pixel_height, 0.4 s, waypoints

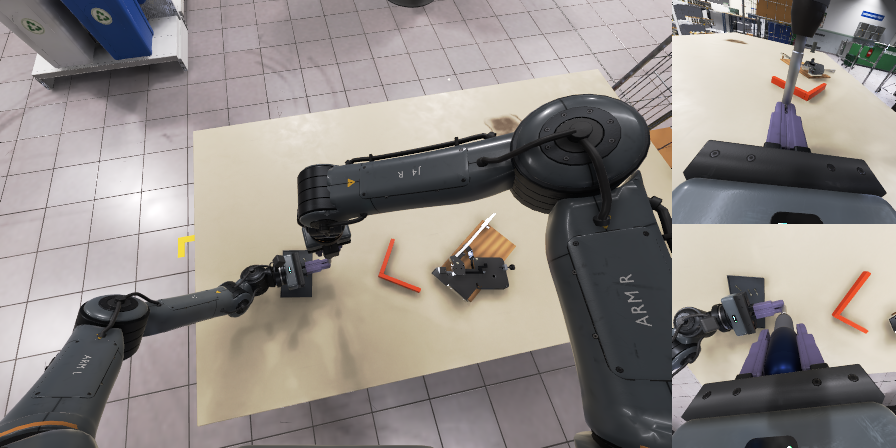R -20 656 192, 0 100 1, 97 0 26, 35. L -30 819 189, 96 11 26, 26 0 -97, 2. Base. Head 0 69. Camera 875, 0 93 36, 100 0 0

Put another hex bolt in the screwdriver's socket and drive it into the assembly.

R327247219500500500465 L325263057500500500515 E500500
